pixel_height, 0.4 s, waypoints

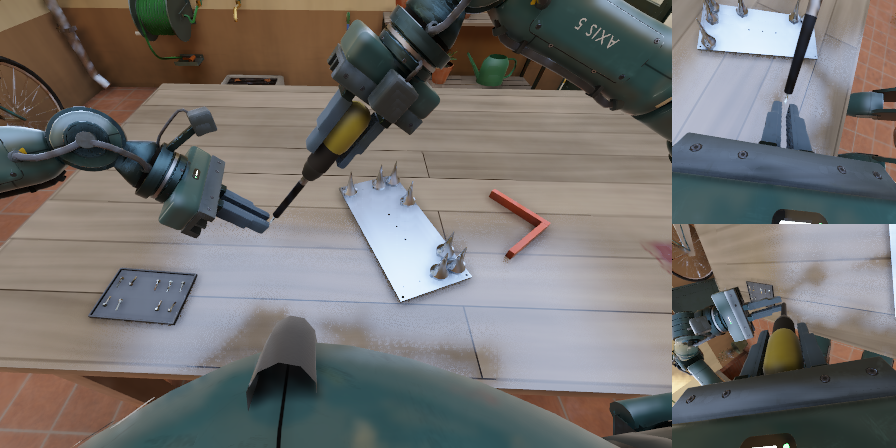R -7 208 306, -60 80 -8, 79 61 10, 35. L -114 322 291, 70 71 9, 14 -1 -99, 8. Base. Camera 474, 0 75 66, 100 0 0

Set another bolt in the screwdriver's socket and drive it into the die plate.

R406139269505500471466 L217241118471465521501 B500500500
